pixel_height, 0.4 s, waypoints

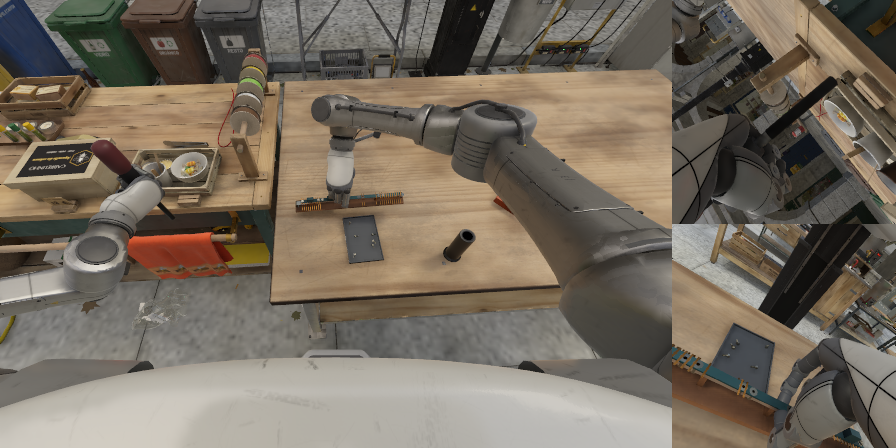R 23 618 463, 0 100 0, -15 0 -99, 0, tips 18 42 121, 22 60 123, 7 49 68, -11 46 60. L -452 445 395, -70 8 71, -71 -10 -70, 0, tips 24 -69 112, 22 -45 69, 6 -43 69, -11 -41 63. Base. Head 0 58. Camera 684, 0 85 53, 100 0 0

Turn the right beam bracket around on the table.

R343197068500546501500t502512495i500488493m500499501r500500500 L126176239500500499500t501498499i500502499m500497500r500499499 B500500500
